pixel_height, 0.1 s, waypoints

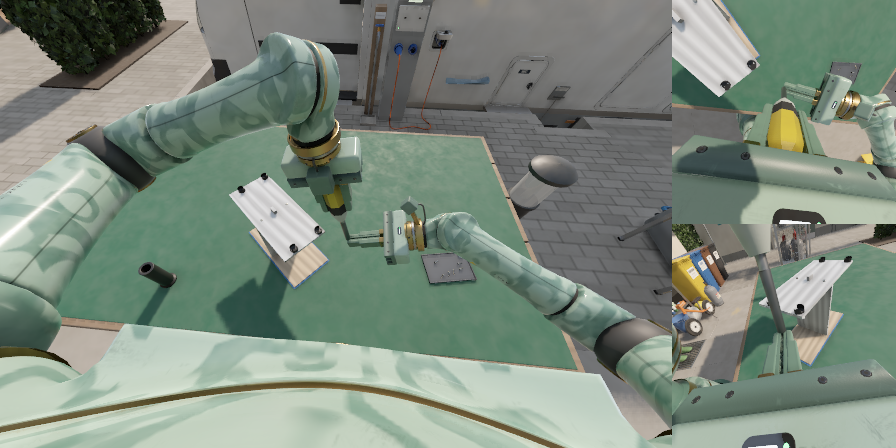R 40 457 252, -94 34 9, 9 0 100, 2. L 1 323 256, 21 98 -1, 97 -21 -8, 33. Base. Head 5 57. Camera 677, 0 84 55, 100 0 0

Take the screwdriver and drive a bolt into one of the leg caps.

R352239222500500501498 L336202356500500500467 B500500500 E502500
